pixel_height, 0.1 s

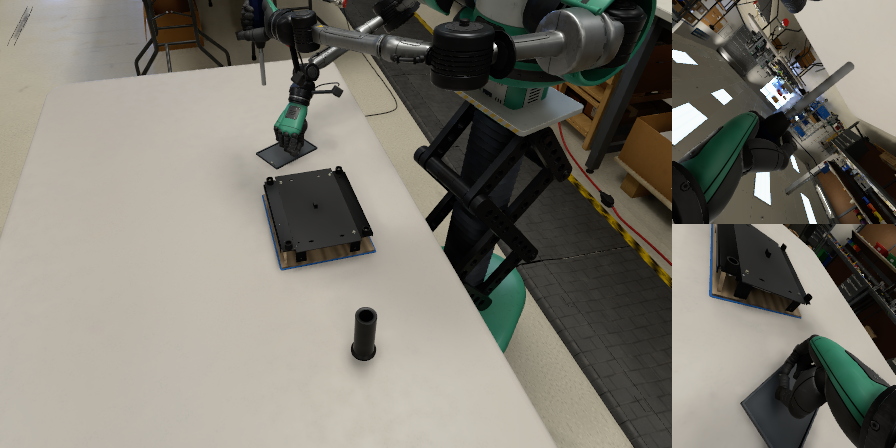R -106 812 1155, -2 100 -4, -38 -5 -92, 0, tips 18 41 106, 19 53 108, 6 43 68, -10 40 61, -21 39 55. L -229 431 1096, -98 7 16, -17 -13 -98, 0, tips 35 -64 102, 20 -38 67, 5 -37 67, -9 -33 63, -22 -32 60. Base. Camera 819, 0 68 73, 100 -1 0

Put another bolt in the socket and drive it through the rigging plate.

R295153008500500500500t501504498i501496498m500500498r500501497l500500498 L230025389500500499500t500499499i501493492m500491492r499490491l500491486 B500500500
